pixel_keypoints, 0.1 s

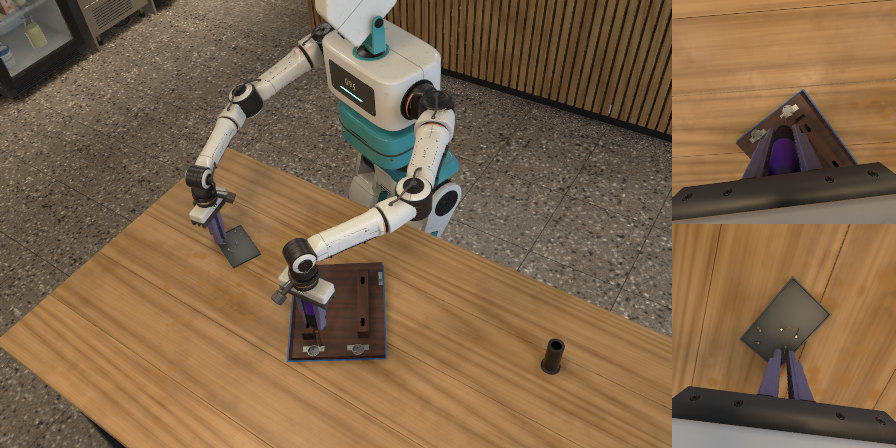R -359 42 1982, 10 67 74, -43 70 -58, 12. L -54 241 1593, 10 67 74, -85 -32 41, 31. Base. Camera 1479, -10 -67 -74

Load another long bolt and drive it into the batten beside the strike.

R375480500 L471599500470636499485646501 B500500500
